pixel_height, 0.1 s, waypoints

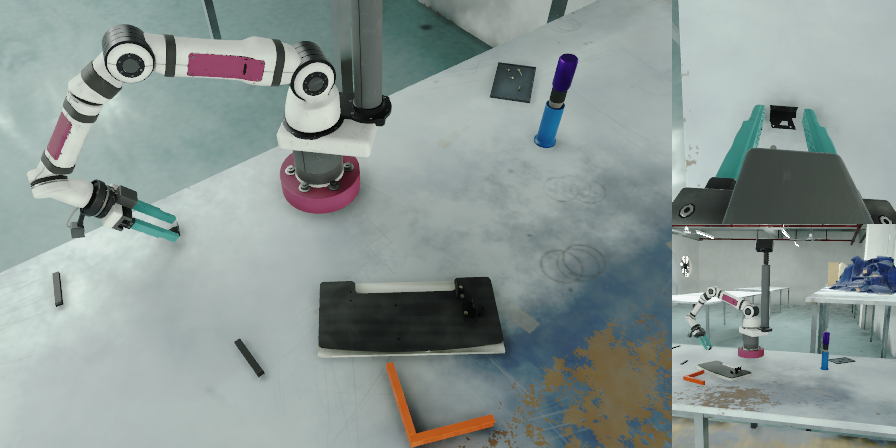R -387 838 729, 62 76 19, 30 0 -96, 40. Camera 857, -5 76 65, 100 6 0

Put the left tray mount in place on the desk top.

R171226016500500500500
